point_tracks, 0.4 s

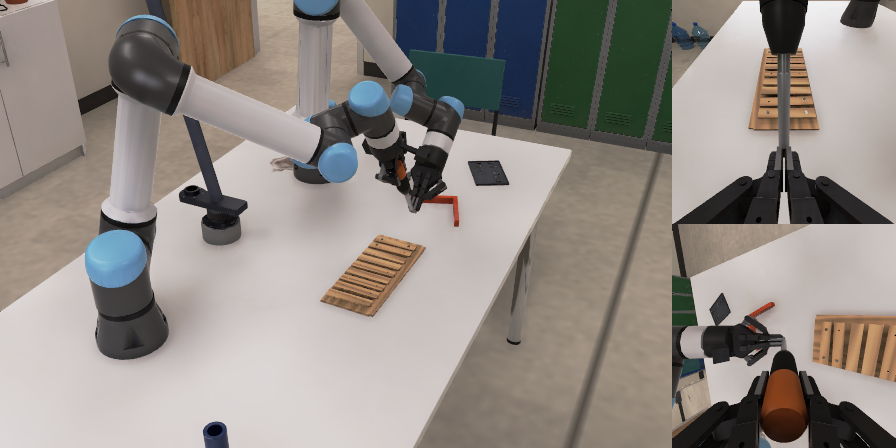R 144 -122 1720, 29 47 83, -38 85 -35, 33. L 204 -54 1884, -36 91 -23, -88 -24 41, 2. Camera 1013, -2 -85 -52
0: (384.8, 141.6, 1.620)
1: (400.5, 161.4, 1.729)
2: (392.5, 180.1, 1.710)
10: (430.0, 160.6, 1.911)
11: (410.7, 201.1, 1.889)
12: (418.6, 203.0, 1.880)

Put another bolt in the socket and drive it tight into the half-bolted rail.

0: (384.8, 141.5, 1.619)
1: (399.1, 164.3, 1.725)
2: (393.8, 176.6, 1.713)
10: (430.0, 160.5, 1.911)
11: (408.1, 200.4, 1.892)
12: (421.3, 203.7, 1.876)
